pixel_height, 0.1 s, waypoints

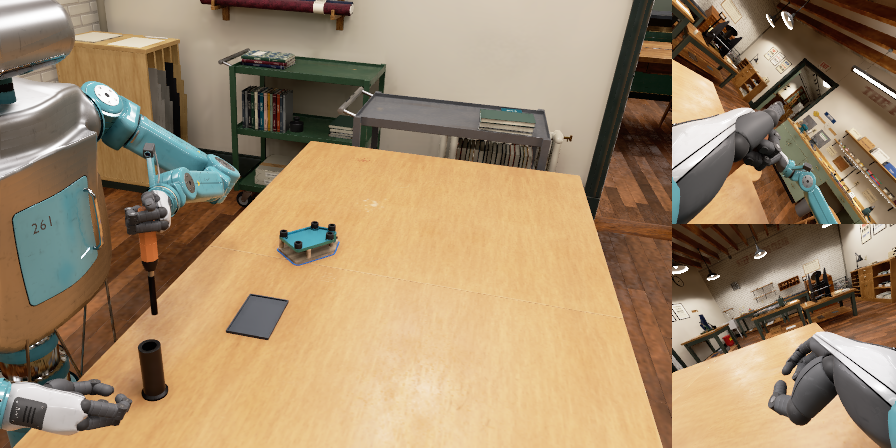R -271 583 605, 55 44 71, 81 -6 -59, 4, tips 18 33 106, 18 61 108, 6 43 74. L -337 427 811, -65 -7 -76, -76 -1 65, 0, tips 54 -100 78, 23 -37 61, 5 -35 58. Base. Camera 783, 2 45 89, 100 -4 0

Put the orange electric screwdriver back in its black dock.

R119394200500500500501t500500501i500499500m499500500 L108224355500500499500t500500500i500497498m500496497 B500466500
